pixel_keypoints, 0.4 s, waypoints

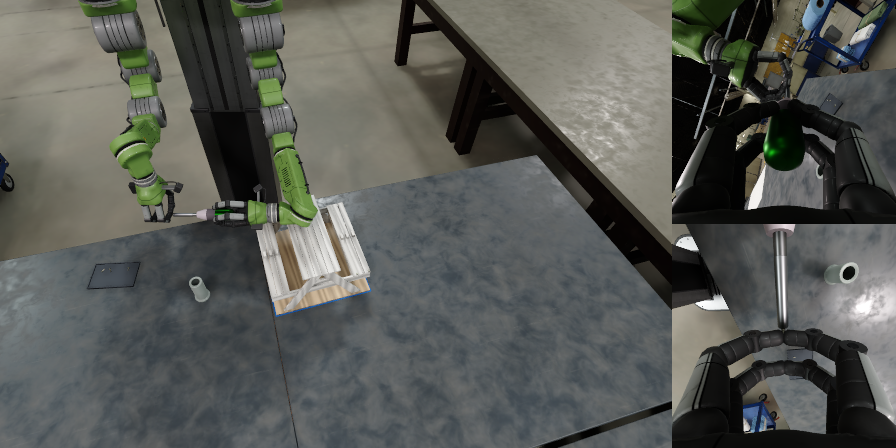R -508 -24 1179, -1 63 78, 1 78 -63, 0, tips 19 -7 130, 18 6 130, -18 5 129, -18 -5 129. L -352 -27 1175, -100 3 -7, -6 26 96, 7, tips 21 11 142, 18 -13 143, -18 -8 142, -18 13 143. Base. Camera 1909, 0 -62 -78

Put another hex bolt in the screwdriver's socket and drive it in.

R315444500330483500328490500t499512493i500478480m500481486r500519486 L420481499381484497380484504t496486492i500527485m500521486r500472484 B500500500
